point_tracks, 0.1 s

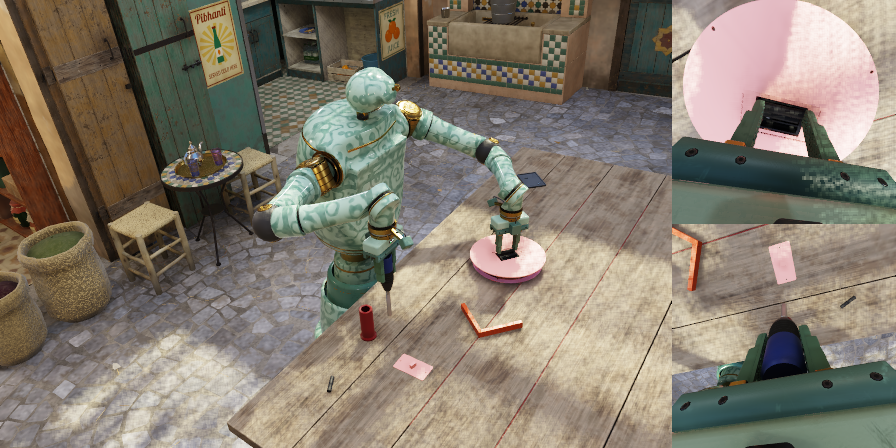R 128 124 1442, 11 84 53, -63 48 -61, 37. L 558 78 1851, 7 85 53, 97 -19 18, 48. Base. Camera 1173, -11 -84 -54
0: (381.9, 232.5, 1.378)
1: (391.5, 265.7, 1.460)
2: (378.6, 277.6, 1.424)
10: (509.2, 215.4, 1.787)
11: (515.2, 244.7, 1.857)
12: (496.3, 248.8, 1.845)
base: (0.000, 0.000, 0.000)

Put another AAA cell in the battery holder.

0: (381.8, 232.0, 1.378)
1: (389.6, 267.0, 1.454)
2: (380.5, 275.4, 1.429)
10: (507.9, 216.4, 1.788)
11: (513.7, 245.4, 1.857)
12: (497.6, 249.3, 1.848)
